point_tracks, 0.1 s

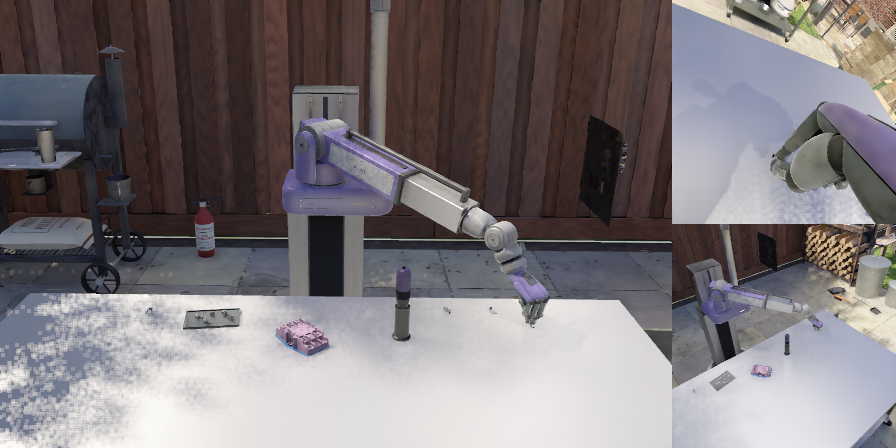R 501 246 1721, -4 92 38, 69 30 -66, 0, tips 16 43 122, 17 55 121, 7 34 74, -8 29 66, -17 31 59. Base. Camera 877, 0 -94 -35
0: (536.6, 276.9, 1.675)
1: (526.0, 316.9, 1.728)
2: (532.8, 320.0, 1.715)
3: (0.016, 0.043, 0.122)
4: (0.017, 0.055, 0.121)
5: (0.007, 0.034, 0.074)
6: (-0.008, 0.029, 0.066)
7: (-0.017, 0.031, 0.059)
base: (0.000, 0.000, 0.000)

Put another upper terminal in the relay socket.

0: (535.5, 269.6, 1.667)
1: (524.1, 309.8, 1.720)
2: (530.9, 313.0, 1.707)
3: (0.016, 0.051, 0.119)
4: (0.018, 0.050, 0.119)
5: (0.007, 0.033, 0.073)
6: (-0.008, 0.029, 0.064)
7: (-0.016, 0.031, 0.060)
